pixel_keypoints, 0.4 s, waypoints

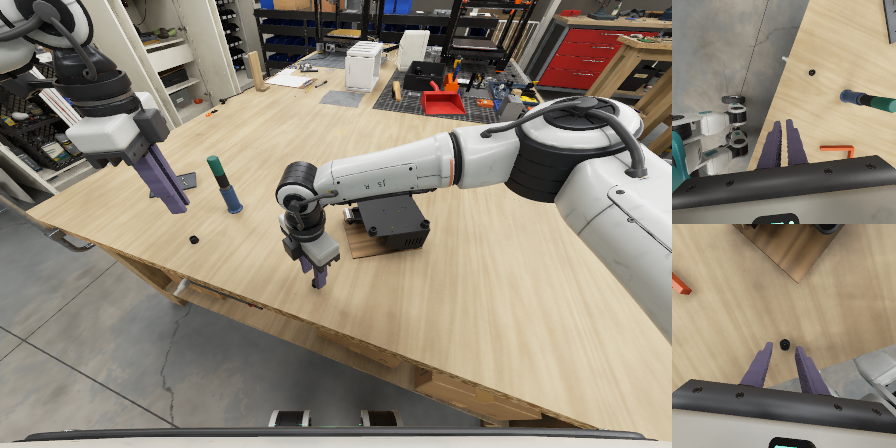R -52 119 523, 0 67 75, 65 56 -51, 42. L -290 -38 412, 0 68 74, -18 -72 66, 10. Base. Head 0 48. Camera 513, 0 -67 -74

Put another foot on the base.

R472531509469563507485589507 L300376500345459504339478495
